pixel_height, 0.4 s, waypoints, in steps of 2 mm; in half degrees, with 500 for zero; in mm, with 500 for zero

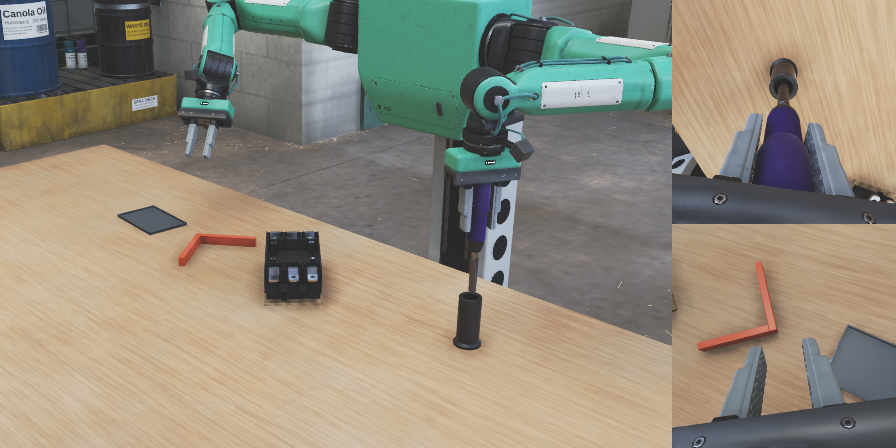R -296 541 1792, -14 75 -64, -98 0 22, 30. L 233 496 1271, 0 100 0, -96 0 -30, 35. Camera 1479, 0 37 93, 100 -1 0

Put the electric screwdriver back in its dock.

R197151469500500500500 L476244471500500500466
